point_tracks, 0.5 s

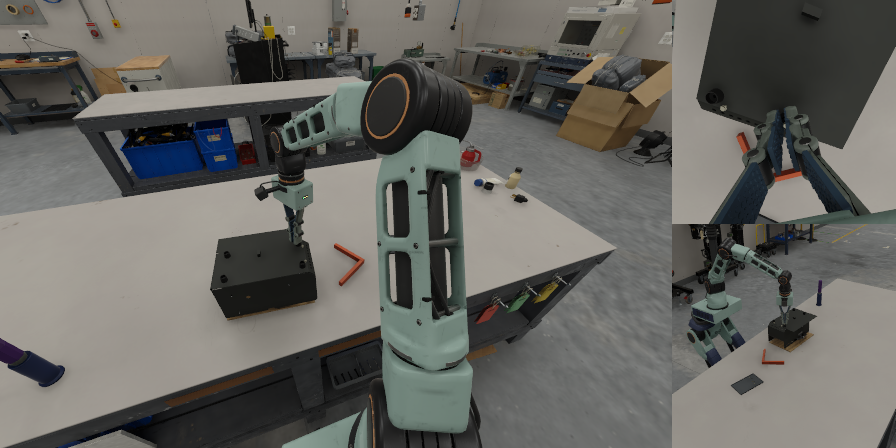R -118 36 732, -4 80 59, -75 -42 52, 5. Base. Camera 691, 0 -76 -65
0: (292.2, 200.1, 0.660)
1: (297.5, 237.3, 0.725)
2: (291.8, 233.5, 0.738)
base: (0.000, 0.000, 0.000)

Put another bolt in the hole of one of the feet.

0: (291.8, 199.4, 0.660)
1: (296.5, 236.5, 0.726)
2: (292.0, 233.5, 0.736)
